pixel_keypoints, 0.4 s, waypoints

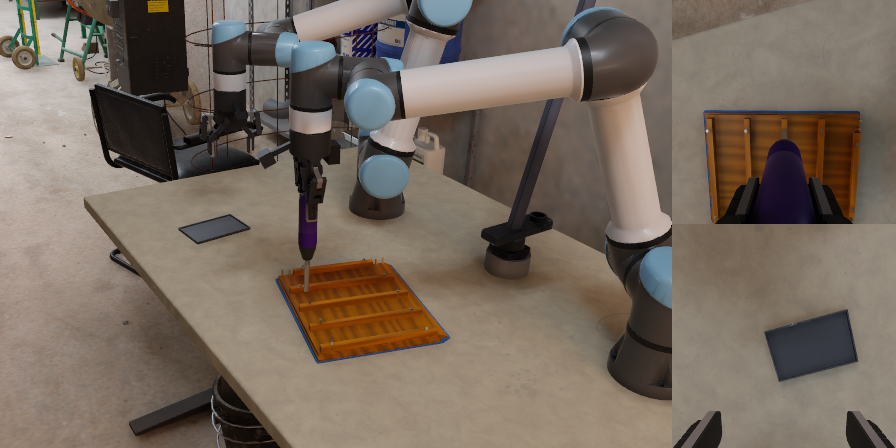R -250 -178 1733, -4 90 42, -92 14 -38, 84. L -52 -36 1355, -4 91 42, -32 -41 85, 36. Camera 1547, 4 -90 -43

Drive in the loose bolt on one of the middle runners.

R394314500 L475383502469466499477481505
